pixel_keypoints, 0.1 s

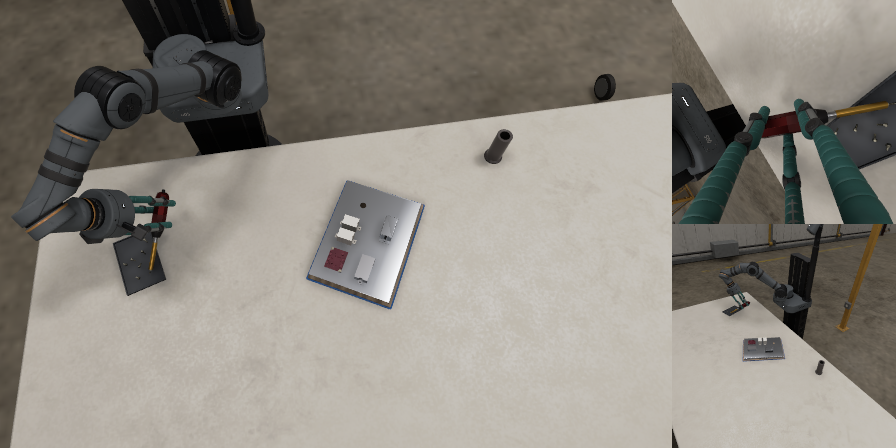R -417 -27 1028, 31 -4 95, 29 96 -6, 45. Base. Camera 1002, -2 -40 -92

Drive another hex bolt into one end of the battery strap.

R286490495323473496328503496
